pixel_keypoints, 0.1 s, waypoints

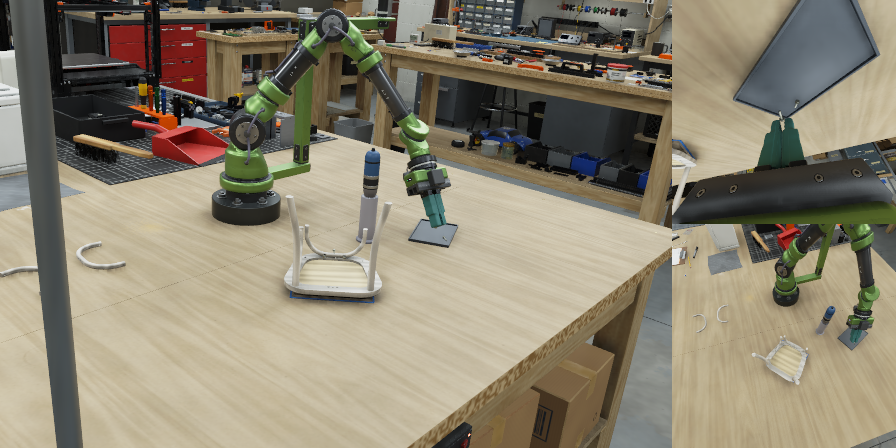R 238 -6 1569, 24 96 -13, 86 -15 50, 5. Camera 596, 6 -93 -36

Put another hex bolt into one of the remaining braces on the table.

R580396465585474468592472463
